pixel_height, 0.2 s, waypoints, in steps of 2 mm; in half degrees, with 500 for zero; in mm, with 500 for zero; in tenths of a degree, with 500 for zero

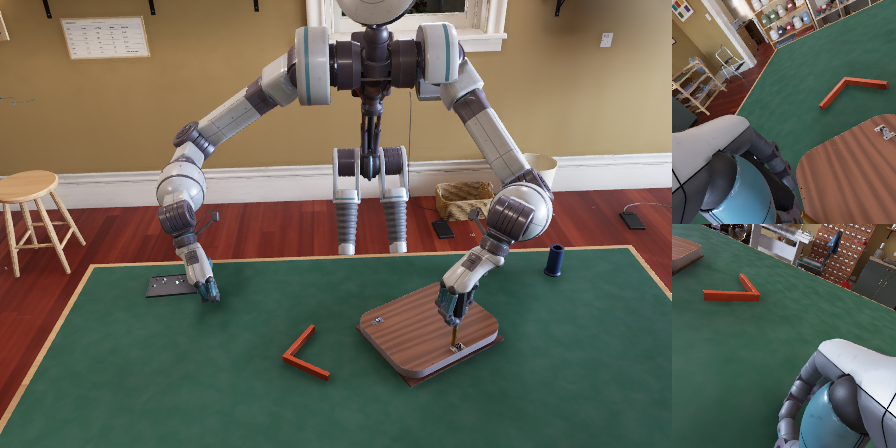R -371 1023 1245, 22 97 7, 21 3 -98, 0, tips 24 49 133, 28 64 135, 9 55 83. L 260 879 997, 0 100 0, 80 0 61, 22, tips 25 -37 153, 34 -79 154, 9 -79 155. Base. Camera 1795, -1 53 85, 100 3 0

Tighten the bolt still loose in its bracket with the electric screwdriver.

R214296386t500502499i500497499m500500500 L456312457500500500485t500474491i497512497m500513494 B500500500
